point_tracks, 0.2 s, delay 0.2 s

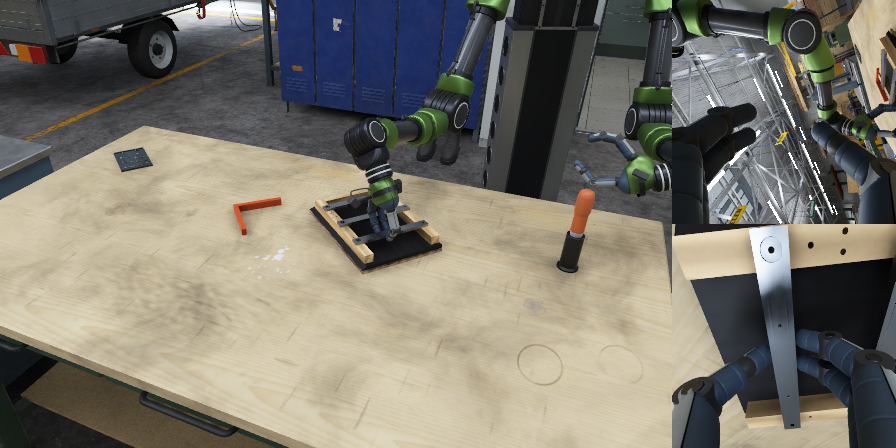R 119 19 1315, 10 79 60, -43 -51 75, 18, tips 0 -18 145, 12 17 146, -12 17 146. L 574 -163 1250, -82 -48 30, -45 88 17, 47, tips 0 33 145, 12 -31 147, -12 -31 147. Base. Camera 764, 0 -85 -53
0: (382.1, 189.6, 1.242)
1: (388.7, 235.3, 1.300)
2: (380.9, 227.0, 1.329)
3: (0.000, -0.018, 0.145)
4: (0.012, 0.017, 0.146)
5: (-0.012, 0.017, 0.146)
10: (638.6, 175.5, 1.215)
11: (578.9, 164.5, 1.256)
12: (594.4, 138.3, 1.245)
13: (0.000, 0.033, 0.145)
14: (0.012, -0.031, 0.147)
15: (-0.012, -0.031, 0.147)
base: (0.000, 0.000, 0.000)

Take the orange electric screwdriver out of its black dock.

0: (382.2, 189.2, 1.242)
1: (390.4, 236.5, 1.294)
2: (379.5, 225.1, 1.334)
3: (0.000, -0.027, 0.145)
4: (0.012, 0.025, 0.146)
5: (-0.012, 0.025, 0.147)
10: (638.6, 175.5, 1.215)
11: (578.9, 164.5, 1.256)
12: (594.5, 138.2, 1.245)
13: (0.000, 0.032, 0.145)
14: (0.012, -0.032, 0.147)
